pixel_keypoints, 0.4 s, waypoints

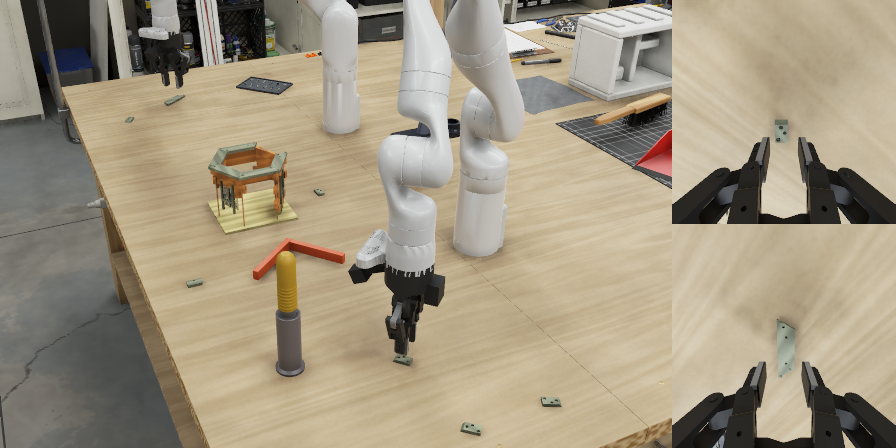R -475 -422 2189, 0 86 51, -91 -21 36, 38. L 112 178 1212, 0 86 51, 41 -47 78, 30. Camera 827, 0 -86 -51

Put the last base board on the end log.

R333244510346306510330301510 L572571500
